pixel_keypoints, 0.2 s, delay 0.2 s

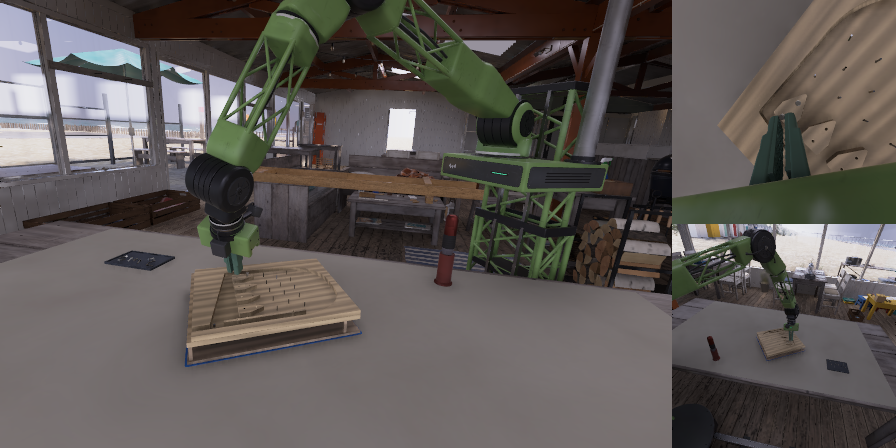R -227 109 751, -8 76 65, 96 23 -15, 6. Base. Camera 379, 5 -96 -26

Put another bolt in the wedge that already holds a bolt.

R392517501395572501403575502 B500500500
